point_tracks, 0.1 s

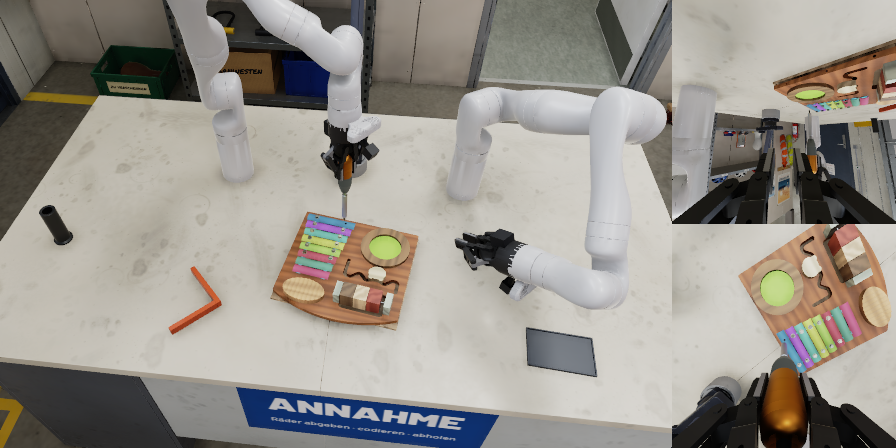R 23 -135 1282, 2 67 74, -72 52 -45, 34. L 298 41 1204, -57 -25 78, -78 47 -41, 20. Camera 1103, 0 -66 -75
0: (343.9, 126.6, 1.193)
1: (352.5, 161.5, 1.294)
2: (336.3, 172.2, 1.270)
10: (511.4, 257.3, 1.110)
11: (461.3, 245.4, 1.196)
12: (473.3, 236.8, 1.213)

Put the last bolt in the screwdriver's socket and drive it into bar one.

0: (344.3, 126.9, 1.192)
1: (347.9, 165.1, 1.286)
2: (341.9, 169.1, 1.277)
